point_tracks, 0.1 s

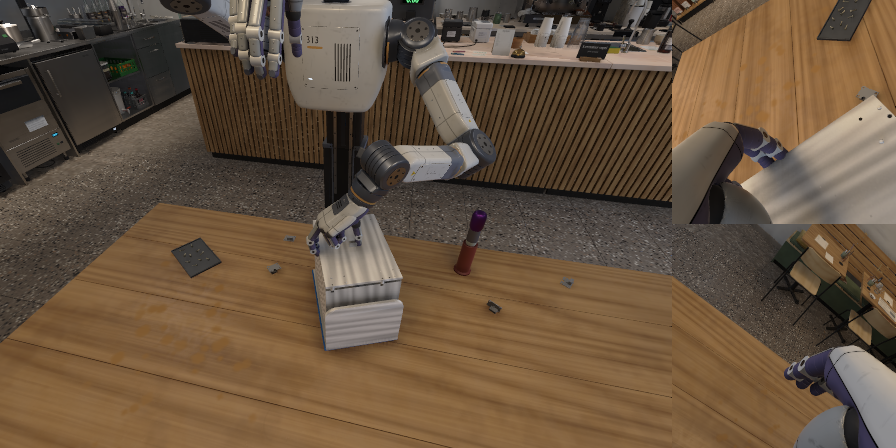R -74 -236 473, 0 78 62, -22 61 -77, 96, tips 15 -12 123, 21 106 124, 4 106 125, -13 107 122, -28 104 102. L 6 46 755, 10 75 65, 98 -19 6, 79, tips 15 -3 125, 24 -97 125, 6 -97 125, -10 -43 55, -21 -42 51. Base. Camera 712, 0 -79 -62
0: (273.4, -53.3, 0.399)
1: (295.8, 48.1, 0.518)
2: (268.1, 66.5, 0.429)
3: (0.015, -0.012, 0.123)
4: (0.021, 0.106, 0.124)
5: (0.004, 0.106, 0.125)
6: (-0.013, 0.107, 0.122)
7: (-0.028, 0.104, 0.102)
10: (332.0, 201.2, 0.677)
11: (359.1, 239.3, 0.758)
12: (316.3, 247.6, 0.752)
13: (0.015, -0.003, 0.125)
14: (0.024, -0.097, 0.125)
15: (0.006, -0.097, 0.125)
16: (-0.010, -0.043, 0.055)
17: (-0.021, -0.042, 0.051)
base: (0.000, 0.000, 0.000)

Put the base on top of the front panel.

0: (273.7, -53.3, 0.399)
1: (296.0, 48.1, 0.518)
2: (268.4, 66.5, 0.429)
10: (331.8, 201.6, 0.674)
11: (355.1, 240.1, 0.756)
12: (318.7, 246.9, 0.750)
13: (0.014, -0.013, 0.125)
14: (0.023, -0.091, 0.126)
15: (0.006, -0.089, 0.125)
16: (-0.010, -0.043, 0.056)
17: (-0.021, -0.041, 0.052)
